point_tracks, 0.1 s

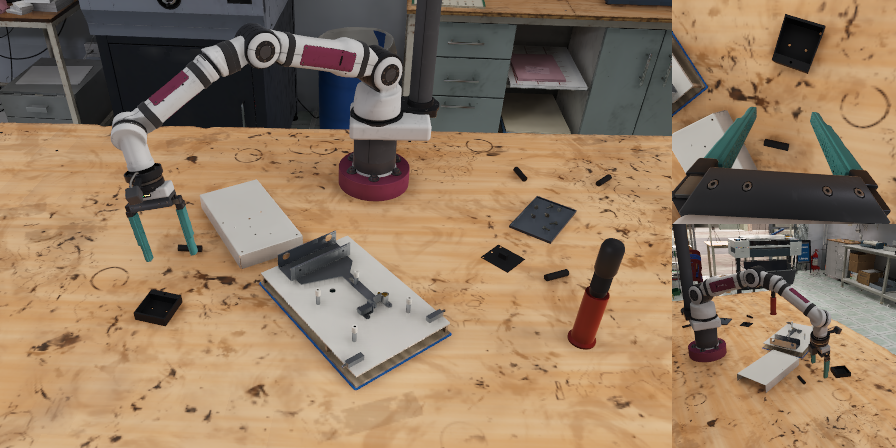R -322 54 1205, 19 89 41, -98 15 14, 80. Camera 815, 0 -80 -60
0: (150.1, 194.2, 1.156)
1: (193.7, 246.9, 1.198)
2: (145.2, 254.1, 1.211)

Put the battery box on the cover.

0: (151.6, 207.2, 1.120)
1: (188.7, 266.0, 1.161)
2: (139.1, 265.2, 1.178)
